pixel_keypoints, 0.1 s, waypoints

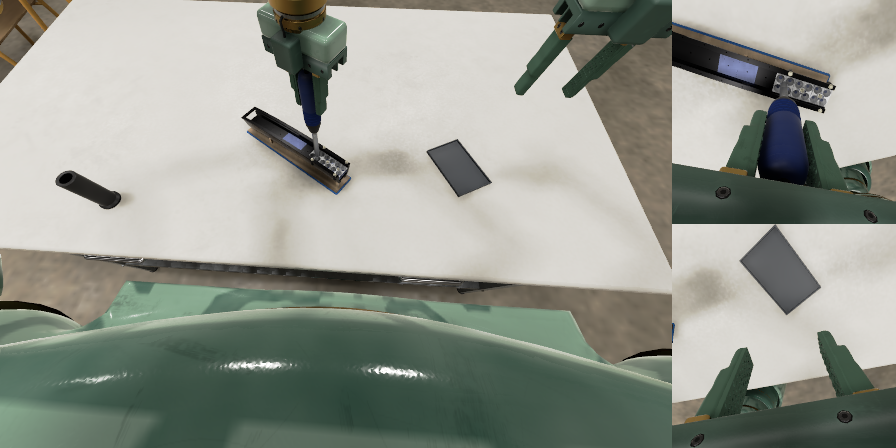R 307 -201 323, -1 36 93, 100 6 -2, 60. L -43 -213 388, 0 36 93, 83 52 -20, 32. Base. Camera 486, 0 -36 -93

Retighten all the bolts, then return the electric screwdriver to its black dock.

R825126499683289499739293502 L463175468478313484468305468 B500499500
